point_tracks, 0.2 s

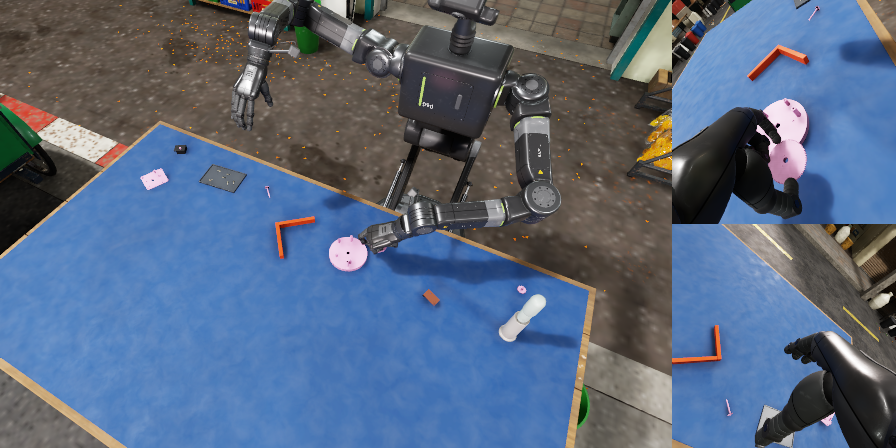R -221 -315 1119, 1 59 81, -46 72 -52, 96, tips 15 -12 123, 21 106 124, 4 106 125, -13 107 122, -28 104 102. L 129 65 1200, 3 51 86, 100 6 -7, 31, tips 15 -15 111, 16 -78 111, 6 -45 63, -10 -43 56, -22 -42 51. Base. Camera 1065, -1 -59 -81
0: (250.3, 76.2, 1.022)
1: (269.1, 102.2, 1.149)
2: (246.4, 125.4, 1.089)
3: (0.015, -0.012, 0.123)
4: (0.021, 0.106, 0.124)
5: (0.004, 0.106, 0.125)
6: (-0.013, 0.107, 0.122)
7: (-0.028, 0.104, 0.102)
10: (379.6, 224.5, 1.097)
11: (385.3, 244.6, 1.198)
12: (368.7, 243.5, 1.202)
13: (0.015, -0.015, 0.111)
14: (0.016, -0.078, 0.111)
15: (0.006, -0.045, 0.063)
16: (-0.010, -0.043, 0.056)
17: (-0.022, -0.042, 0.051)
base: (0.000, 0.000, 0.000)

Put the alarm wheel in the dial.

0: (250.3, 76.1, 1.022)
1: (269.1, 102.2, 1.149)
2: (246.5, 125.4, 1.089)
10: (361.5, 225.3, 1.095)
11: (366.5, 245.1, 1.198)
12: (354.9, 243.2, 1.202)
13: (0.016, -0.021, 0.110)
14: (0.016, -0.073, 0.109)
16: (-0.010, -0.043, 0.055)
17: (-0.021, -0.042, 0.051)
